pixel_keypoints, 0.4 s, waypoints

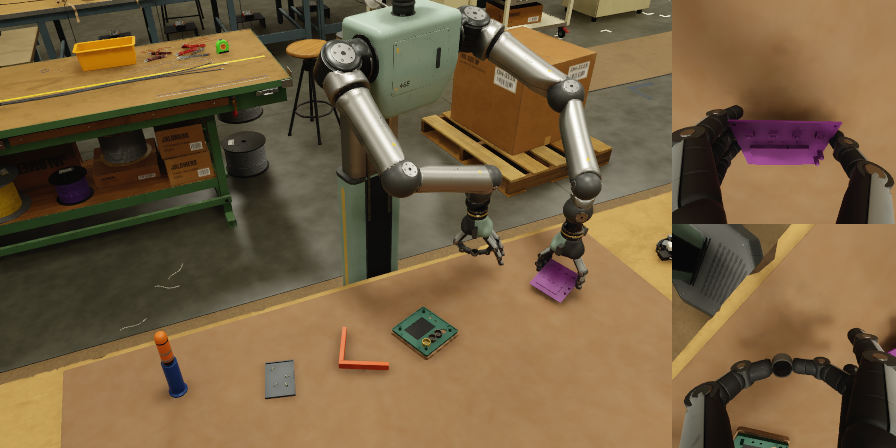R 432 92 1738, 10 81 57, 94 10 -31, 18, tips 0 -21 129, 23 78 145, 0 15 130, -23 79 145. L 672 148 1674, 4 80 60, 61 45 -65, 100, tips 0 61 145, 23 -54 147, 0 -56 147, -23 -58 147. Base. Camera 1190, -5 -81 -59

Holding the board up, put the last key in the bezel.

R632511460627558460635561461t500504498i500500500m500495498r500500500 L730526500738586503707559497t500490501i500501500m500506501r500509501 B500500500
